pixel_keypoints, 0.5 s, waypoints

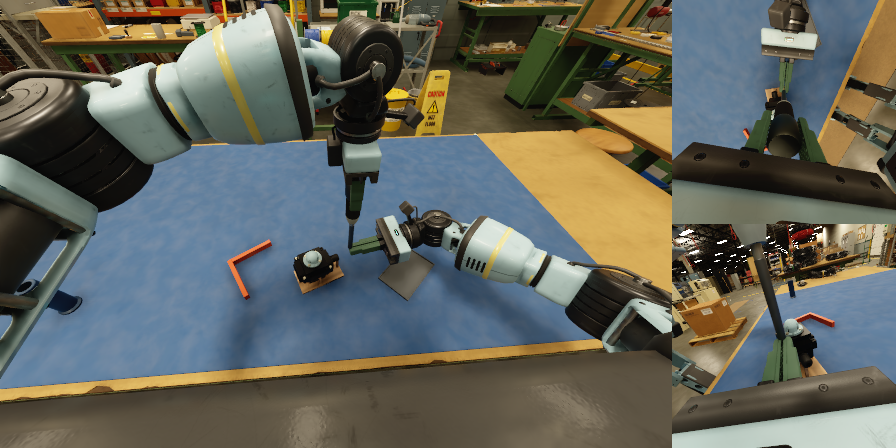R 44 61 548, -97 24 -4, -21 -75 63, 1. L 33 -51 412, 1 64 76, 8 76 -64, 35. Base. Head -4 50. Camera 1342, 0 -64 -77

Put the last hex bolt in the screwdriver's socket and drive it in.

R563517498518538501516531492 L522364499519463528517451474 B500500500
